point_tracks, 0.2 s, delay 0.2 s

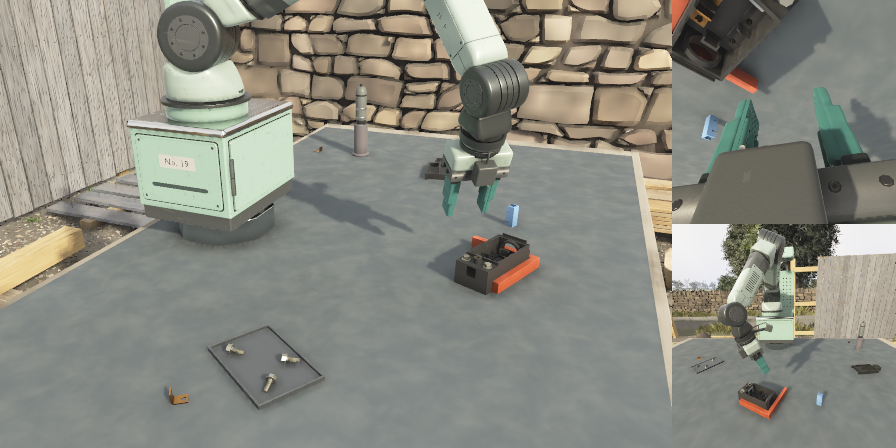R 220 -34 977, -2 71 70, -99 10 -13, 51. Camera 476, -1 -92 -40
0: (478.6, 145.9, 0.893)
1: (484.7, 201.2, 0.982)
2: (444.7, 205.2, 0.972)

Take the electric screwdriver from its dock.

0: (455.3, 115.8, 0.972)
1: (463.6, 169.3, 1.061)
2: (425.5, 177.0, 1.041)
